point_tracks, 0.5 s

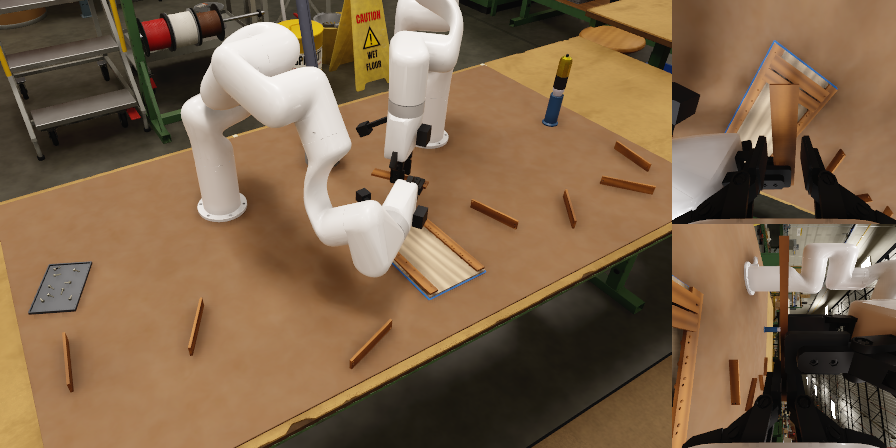R 177 -83 1279, 42 -58 70, 0 -77 -63, 5. L 146 -123 1288, 0 77 64, 42 -58 70, 36. Camera 900, -1 -77 -64
0: (395.8, 216.2, 1.195)
1: (413.7, 190.3, 1.287)
2: (414.6, 181.3, 1.271)
10: (403.9, 121.5, 1.212)
11: (404.1, 162.2, 1.308)
12: (395.6, 175.0, 1.269)

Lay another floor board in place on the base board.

0: (396.0, 216.2, 1.194)
1: (413.9, 189.4, 1.285)
2: (414.6, 182.1, 1.273)
10: (403.9, 121.6, 1.212)
11: (402.8, 164.4, 1.302)
12: (397.0, 173.1, 1.275)
